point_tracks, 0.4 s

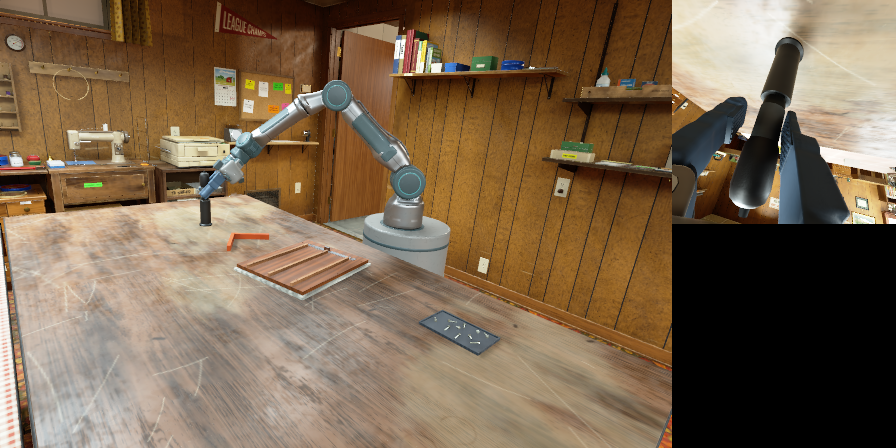R -493 -112 1422, -66 75 -5, 39 29 -87, 46. Base. Camera 1213, 7 -96 -28
0: (225.1, 169.4, 1.428)
1: (202.6, 191.1, 1.450)
2: (204.1, 195.0, 1.393)
base: (0.000, 0.000, 0.000)

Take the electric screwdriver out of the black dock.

0: (225.9, 169.3, 1.432)
1: (203.5, 191.1, 1.452)
2: (204.9, 194.6, 1.400)
